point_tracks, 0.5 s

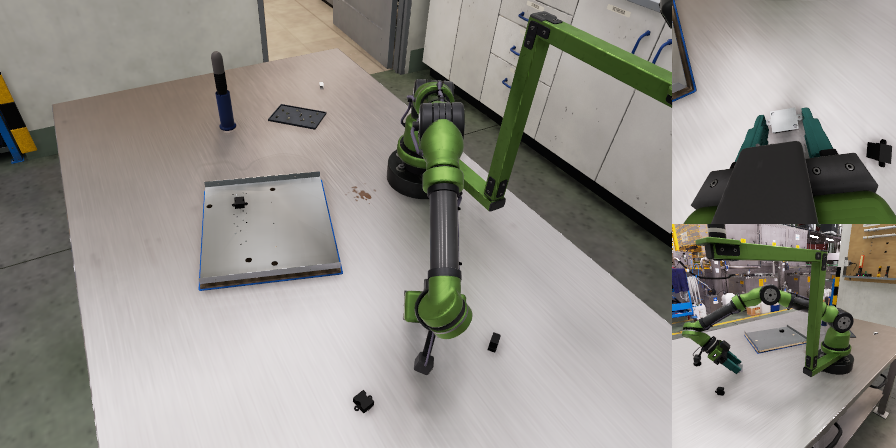R 166 147 902, 7 12 99, 100 6 -7, 50. Camera 752, 0 -74 -67
0: (434.7, 307.3, 0.783)
1: (406.7, 302.5, 0.905)
2: (445.2, 305.1, 0.899)

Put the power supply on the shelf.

0: (437.4, 275.2, 0.791)
1: (397.4, 301.7, 0.888)
2: (425.7, 288.3, 0.910)
